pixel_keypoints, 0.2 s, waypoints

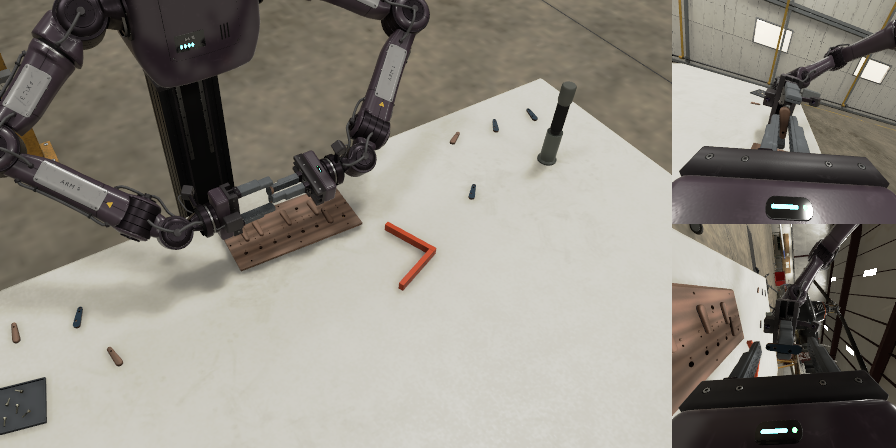R -145 -60 1410, 86 -37 35, 0 -68 -74, 66. L -130 -65 1413, -86 37 -35, -49 -76 43, 13. Base. Camera 1148, 0 -68 -74

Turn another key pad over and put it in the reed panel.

R379487500432479502430433498 L487424500436447498440457502
